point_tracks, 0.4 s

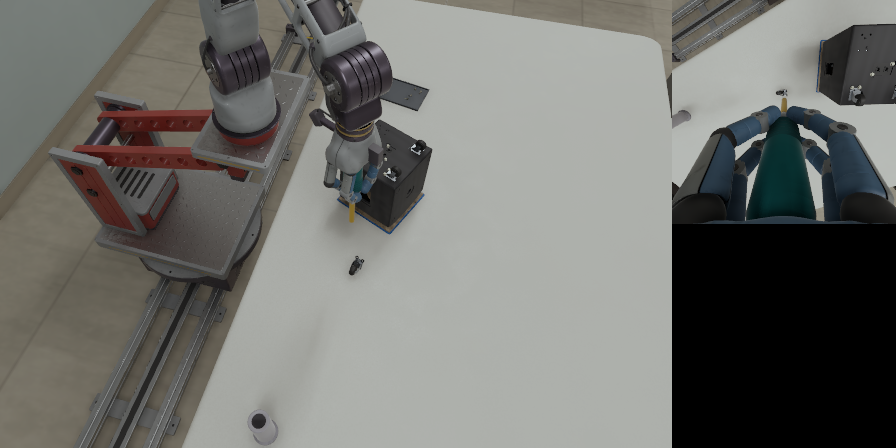R 30 -69 881, 1 53 85, 63 -66 40, 5, tips 20 -11 145, 18 11 145, -18 10 145, -18 -11 145. Base. Camera 1001, 0 -54 -84
0: (353.2, 140.3, 0.779)
1: (347.5, 189.5, 0.876)
2: (356.2, 180.6, 0.886)
3: (0.020, -0.011, 0.145)
4: (0.018, 0.011, 0.145)
5: (-0.018, 0.010, 0.145)
6: (-0.018, -0.011, 0.145)
base: (0.000, 0.000, 0.000)

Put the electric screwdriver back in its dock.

0: (329.5, 184.7, 0.738)
1: (327.2, 230.6, 0.835)
2: (334.6, 222.9, 0.843)
3: (0.019, -0.002, 0.141)
4: (0.018, -0.004, 0.138)
5: (-0.018, -0.002, 0.139)
6: (-0.018, 0.004, 0.138)
